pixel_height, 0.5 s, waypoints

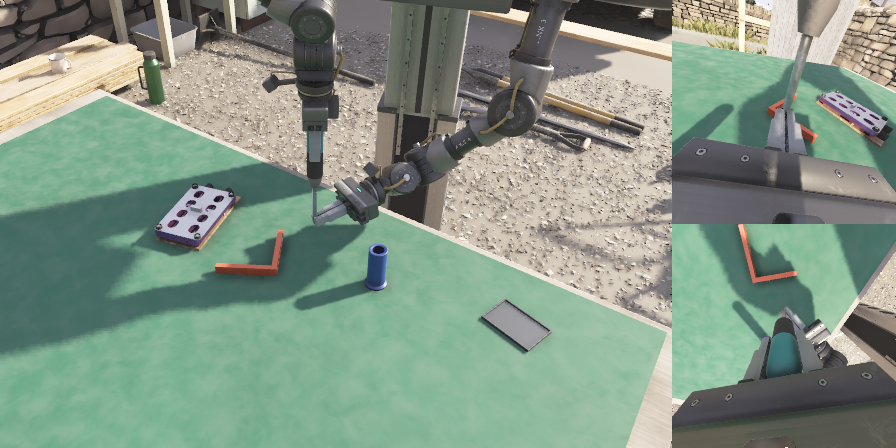R -31 657 1046, -1 100 0, -3 0 100, 33. L -23 835 1051, -85 17 -50, -51 0 86, 2. Base. Camera 926, 1 63 78, 100 -2 0

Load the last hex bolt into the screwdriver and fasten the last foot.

R313149269500438500467 L318218089500500500499 B500500500
